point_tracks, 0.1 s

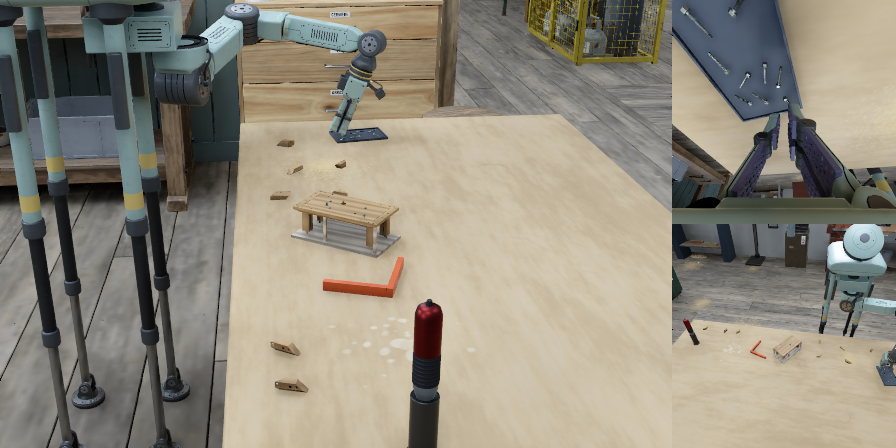R 10 -274 2370, -36 86 37, -4 39 -92, 10. Base. Camera 760, 0 -91 -41
0: (354.2, 85.3, 2.325)
1: (338.7, 123.3, 2.384)
2: (338.4, 126.3, 2.356)
base: (0.000, 0.000, 0.000)

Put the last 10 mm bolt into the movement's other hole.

0: (353.5, 84.9, 2.314)
1: (342.0, 122.5, 2.384)
2: (338.3, 125.3, 2.358)
